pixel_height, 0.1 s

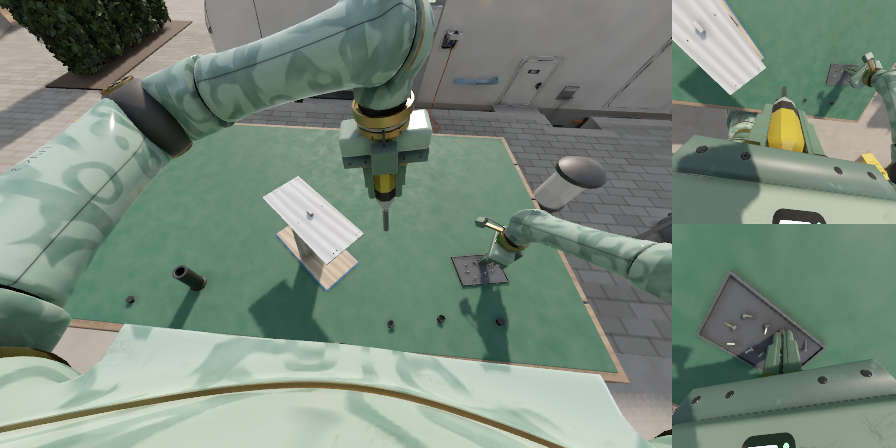R 471 661 292, 0 100 0, 54 0 84, 2. L 82 284 256, 20 98 -1, 98 -20 -8, 32. Base. Head 5 57. Camera 676, 0 84 55, 100 0 0

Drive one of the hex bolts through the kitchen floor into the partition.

R483260014500500500498 L389187392500500499468 B500500500
